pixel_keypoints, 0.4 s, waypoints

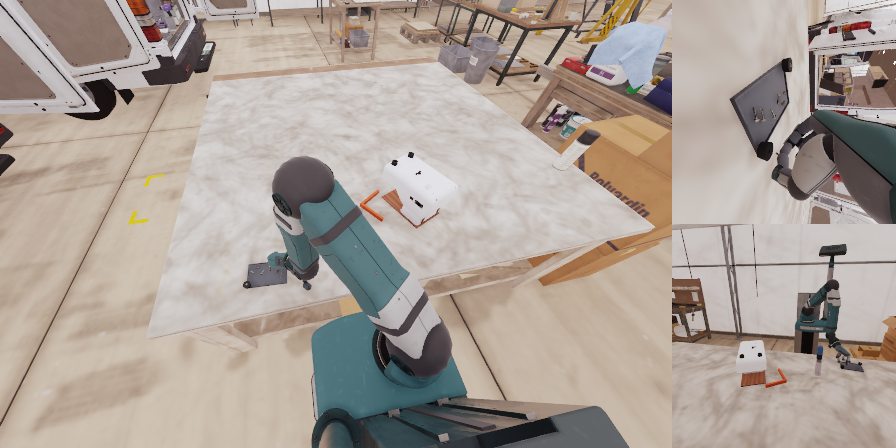R -200 119 864, 0 -12 99, -100 2 1, 0, tips 18 41 105, 19 54 107, 7 45 63. Base. Camera 801, 0 -59 -80

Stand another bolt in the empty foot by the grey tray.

R443571511451545501443547500t500502499i500497498m500500500 B500500500
